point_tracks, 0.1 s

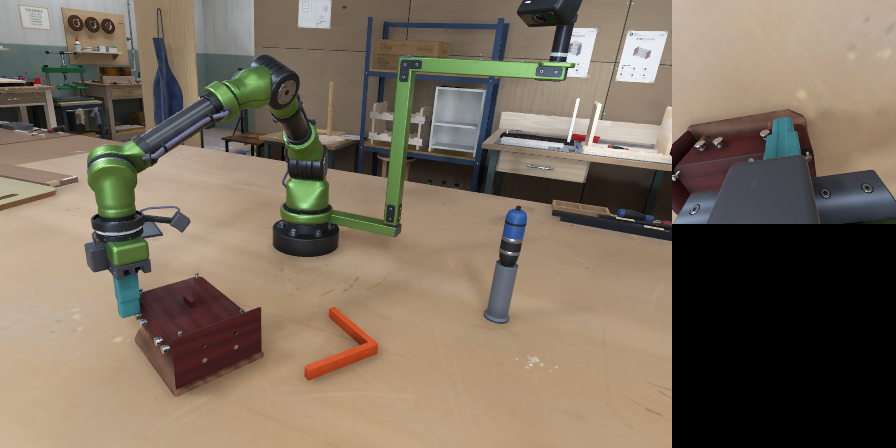R -325 130 696, -5 94 34, -66 -29 69, 0. Camera 450, 5 -94 -35
0: (119.4, 235.1, 0.655)
1: (130.2, 308.7, 0.689)
2: (125.9, 303.4, 0.703)

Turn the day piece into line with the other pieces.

0: (119.6, 237.2, 0.656)
1: (130.4, 310.6, 0.690)
2: (126.0, 305.3, 0.704)
